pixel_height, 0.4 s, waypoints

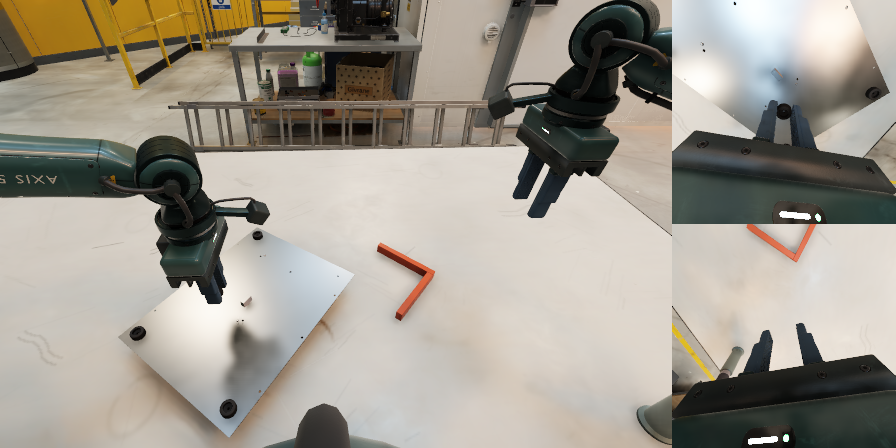R 283 268 367, 0 100 0, -5 0 100, 34. L -184 386 298, 0 100 0, 4 0 -100, 20. Base. Camera 499, 0 65 76, 100 0 0

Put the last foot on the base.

R529199232 L315255118500500500490 B500500500
